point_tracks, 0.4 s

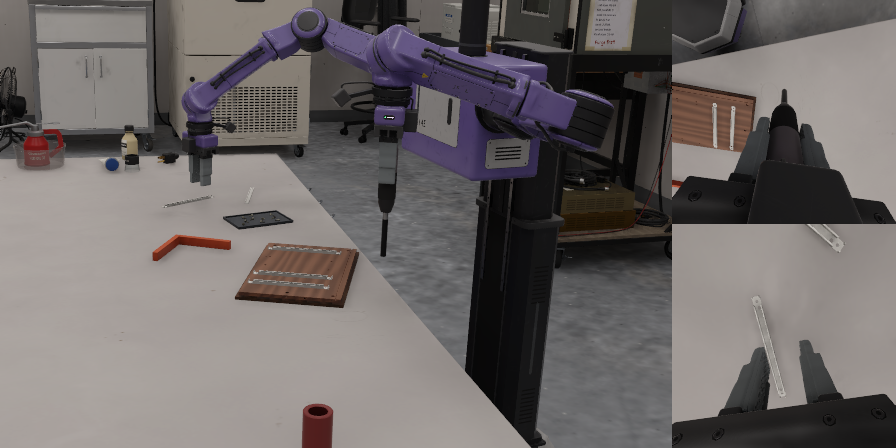R -354 -117 2393, -3 96 29, 70 23 -68, 34. L 90 -87 1595, -4 96 29, -11 28 -95, 32. Base. Camera 667, 4 -96 -29
0: (199.0, 133.1, 2.358)
1: (193.3, 176.3, 2.411)
2: (205.7, 180.4, 2.374)
10: (390.2, 104.4, 1.561)
11: (385.5, 176.4, 1.571)
12: (387.3, 169.5, 1.620)
base: (0.000, 0.000, 0.000)

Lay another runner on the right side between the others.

0: (195.6, 136.3, 2.380)
1: (189.7, 179.0, 2.433)
2: (202.0, 183.1, 2.398)
10: (390.5, 103.9, 1.561)
11: (386.0, 175.3, 1.575)
12: (387.4, 169.8, 1.615)
